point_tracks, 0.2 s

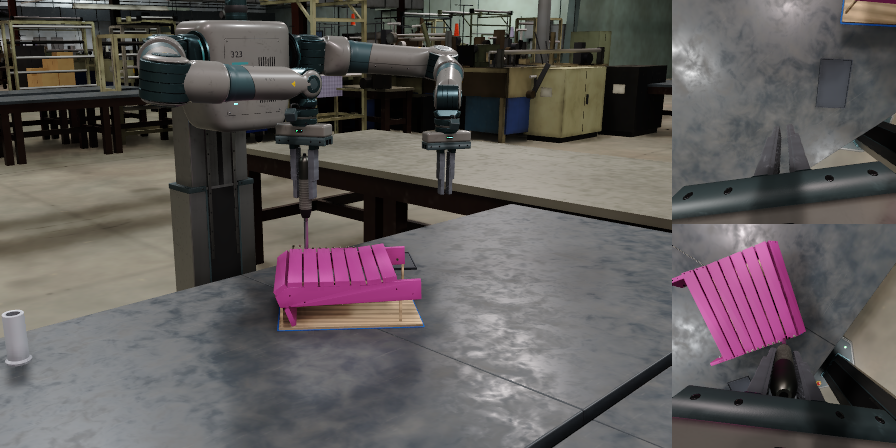R -74 -74 1700, 1 97 24, -90 -10 42, 30. L 309 -97 2013, 1 97 24, -97 6 -23, 12. Base. Camera 582, -1 -97 -24
0: (303.1, 142.2, 1.671)
1: (313.4, 192.8, 1.690)
2: (295.0, 191.2, 1.711)
10: (445.1, 146.8, 1.984)
11: (438.5, 189.2, 2.009)
12: (449.1, 188.6, 2.016)
base: (0.000, 0.000, 0.000)

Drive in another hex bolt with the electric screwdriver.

0: (303.2, 142.3, 1.671)
1: (308.1, 192.5, 1.696)
2: (300.6, 191.8, 1.704)
10: (445.2, 146.9, 1.983)
11: (438.6, 189.2, 2.009)
12: (449.2, 188.6, 2.016)
